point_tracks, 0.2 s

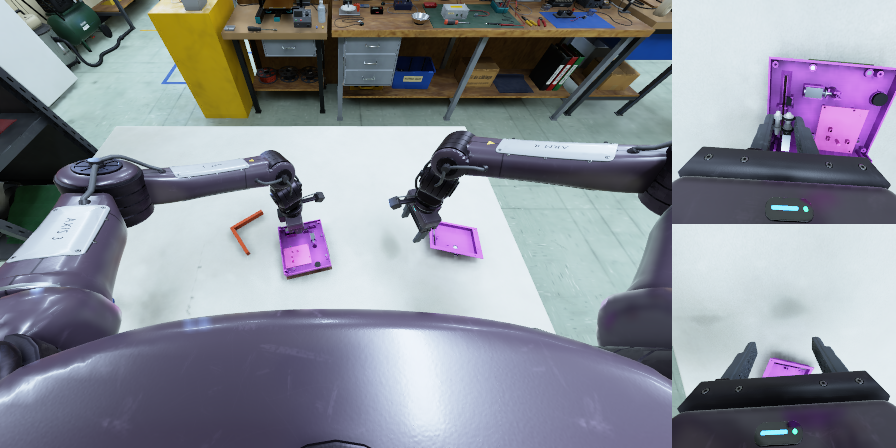R 230 8 683, 0 49 87, -24 -85 48, 78. L -132 7 772, -1 43 90, 23 88 -42, 29. Base. Head 0 60. Camera 749, 0 -50 -87
0: (423.9, 203.1, 0.579)
1: (416.9, 239.8, 0.660)
2: (404.0, 212.3, 0.707)
10: (290.9, 207.9, 0.664)
11: (297.9, 231.4, 0.762)
12: (295.6, 218.8, 0.782)
base: (0.000, 0.000, 0.000)
head: (0.000, 1.048)

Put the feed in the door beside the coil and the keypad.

10: (291.1, 209.2, 0.669)
11: (297.4, 228.5, 0.774)
12: (296.5, 223.4, 0.782)
head: (0.000, 1.049)
